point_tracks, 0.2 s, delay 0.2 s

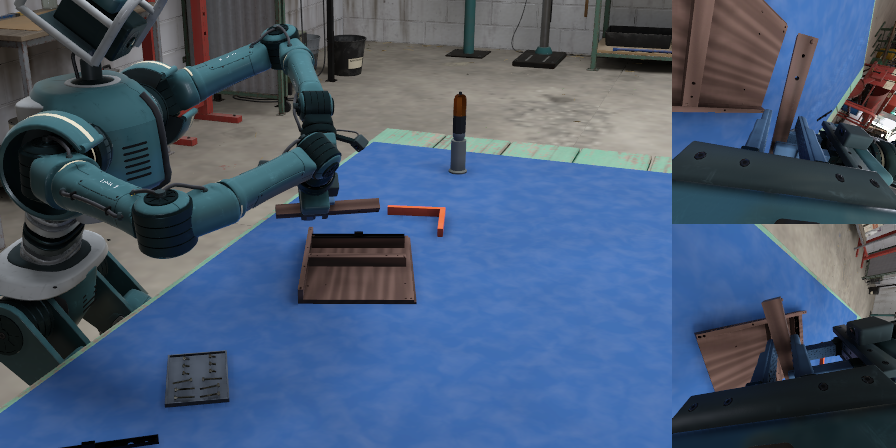R -52 -29 1673, -11 40 91, -11 -92 38, 20. L -16 -38 1688, 12 92 -38, 10 -40 -91, 34. Base. Camera 747, -1 -93 -37
0: (312.4, 178.5, 1.563)
1: (308.2, 217.0, 1.665)
2: (306.0, 197.4, 1.680)
10: (319.2, 145.6, 1.734)
11: (327.8, 196.3, 1.664)
12: (325.1, 208.4, 1.713)
base: (0.000, 0.000, 0.000)

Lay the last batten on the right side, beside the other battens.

0: (312.4, 178.5, 1.563)
1: (307.6, 212.1, 1.669)
2: (306.5, 202.2, 1.677)
10: (319.2, 145.6, 1.734)
11: (327.0, 200.2, 1.679)
12: (326.0, 204.7, 1.697)
